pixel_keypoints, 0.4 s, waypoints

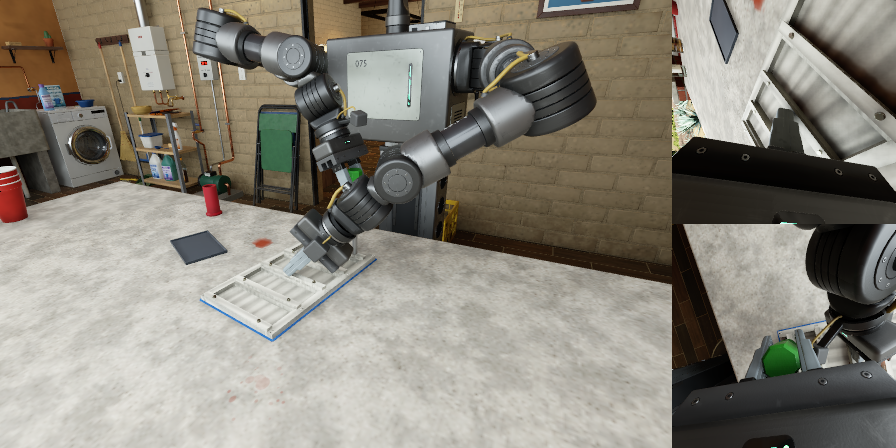R 48 -57 720, 39 92 10, -60 33 -72, 31. L -89 87 703, -66 59 46, 70 70 11, 0. Base. Camera 388, -3 -92 -40

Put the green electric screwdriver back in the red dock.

R495358489522440475516444505 L494512500459571501450558500 B500500500
